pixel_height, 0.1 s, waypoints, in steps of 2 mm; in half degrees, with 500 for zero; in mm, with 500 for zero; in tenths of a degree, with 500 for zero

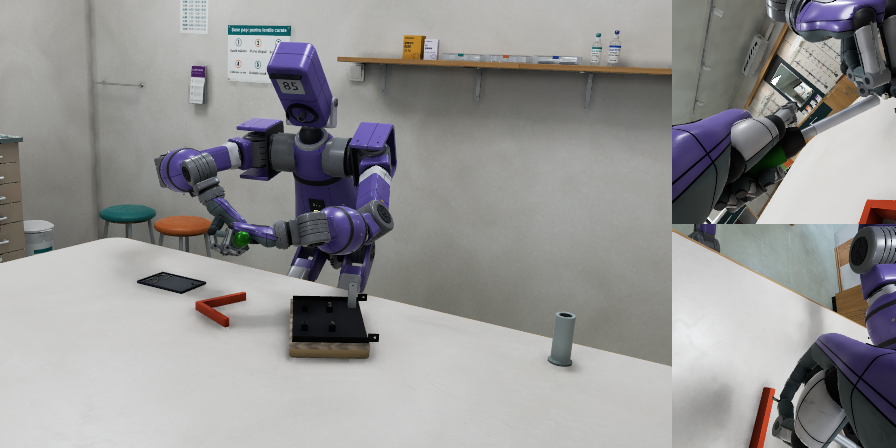R -253 462 1570, -11 88 -46, 94 25 24, 0, tips 17 40 106, 19 52 108, 6 44 68, -10 41 60. L -241 435 1433, -65 73 -21, 76 64 -12, 0, tips 65 -95 79, 21 -30 72, 5 -28 60, -11 -25 55. Base. Camera 1324, 1 23 97, 100 -4 0

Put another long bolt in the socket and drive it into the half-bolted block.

R224255432508499504500t501510495i502490494m500500499r500500499 L219260445500500500500t499500501i500499495m500496498r499496495
